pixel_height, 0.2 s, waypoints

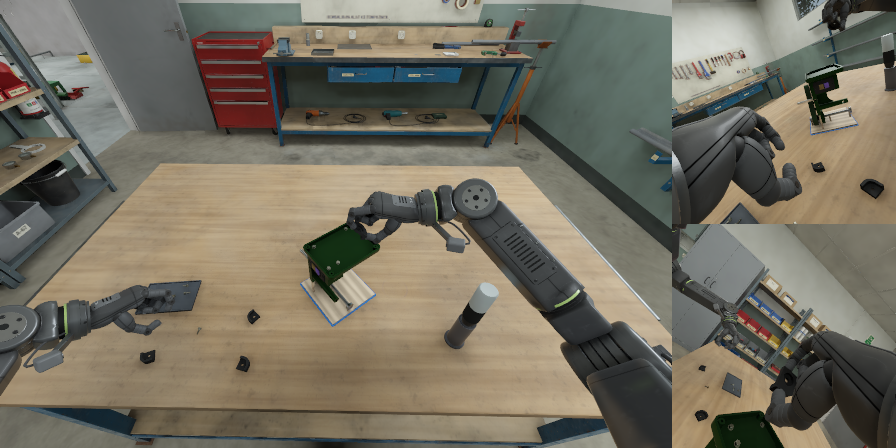R 41 356 346, -64 77 0, -76 -64 10, 13, tips 14 22 91, 15 58 91, 5 38 54, -8 36 48, -18 34 44. L -338 497 251, 52 85 7, -47 35 -81, 10, tips 14 -24 91, 15 -55 91, 6 -36 62, -8 -34 56, -17 -32 50. Base. Camera 670, 0 69 72, 100 0 0

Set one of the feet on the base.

R362233298494518485487t501503499i501496499m500500500r500500500l500500500 L155326135503517518499t500499500i501500500m500500500l500500500
